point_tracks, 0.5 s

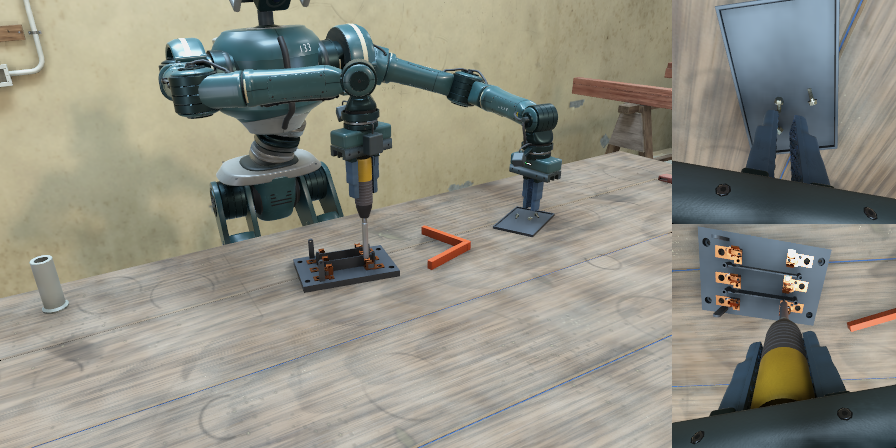R 53 -68 1018, 6 91 40, 81 -28 51, 35. L 472 -48 1272, 5 92 40, -52 -31 80, 13. Base. Camera 529, -6 -92 -40
0: (359.9, 126.3, 0.970)
1: (351.1, 191.1, 1.004)
2: (373.3, 184.3, 1.032)
10: (535.0, 155.0, 1.224)
11: (524.8, 201.1, 1.285)
12: (535.8, 205.0, 1.259)
base: (0.000, 0.000, 0.000)

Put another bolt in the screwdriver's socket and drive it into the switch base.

0: (359.9, 127.0, 0.970)
1: (354.1, 190.8, 1.008)
2: (370.5, 185.8, 1.028)
10: (535.0, 154.9, 1.224)
11: (524.8, 201.1, 1.285)
12: (535.8, 204.9, 1.259)
